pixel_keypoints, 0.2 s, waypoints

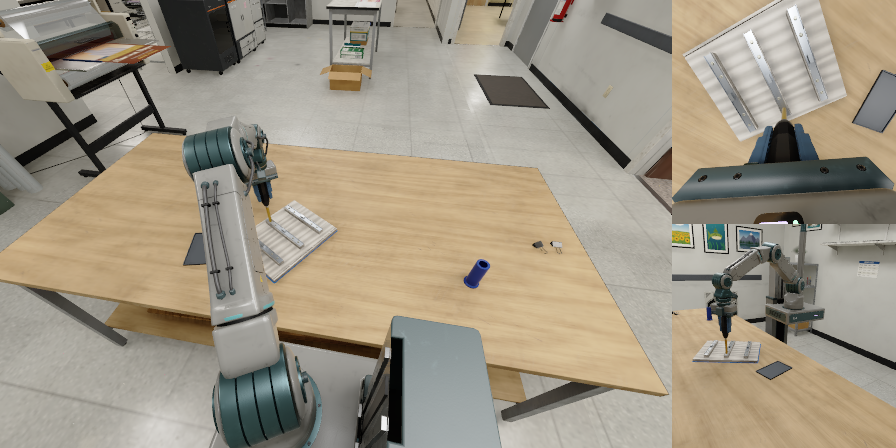R -252 -98 953, 1 70 71, -88 34 -33, 29. Base. Head -80 47. Camera 785, 0 -69 -73

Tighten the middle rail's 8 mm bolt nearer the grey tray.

R421416504434456502423461506 B500500500
